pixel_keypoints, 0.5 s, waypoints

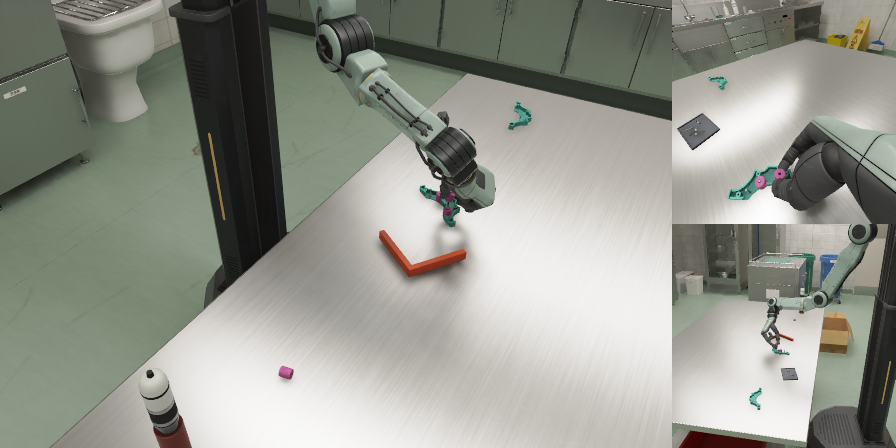R 257 -65 1244, -28 27 92, 96 16 25, 4, tips 19 41 148, 21 73 149, 8 54 76, -14 52 67. Base. Camera 1542, -1 -78 -63

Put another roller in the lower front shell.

R643431503611457503618459502t501507498i501492498m500500500r500500500 B500500500
